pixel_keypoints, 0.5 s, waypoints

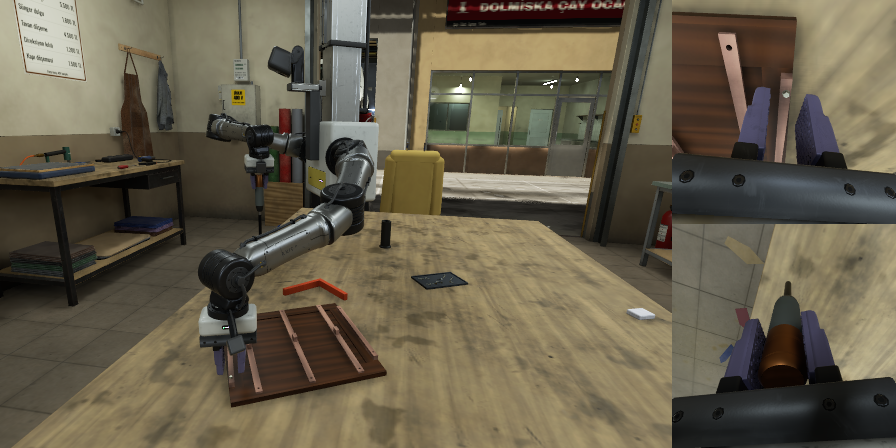R -275 -142 1377, -10 90 43, 94 -6 34, 30. L -192 253 704, -2 97 25, -98 3 -18, 25. Base. Camera 1235, 2 -97 -25

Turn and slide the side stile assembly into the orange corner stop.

R423390500420440504426439496 L393623500384714499407711498 B500500500
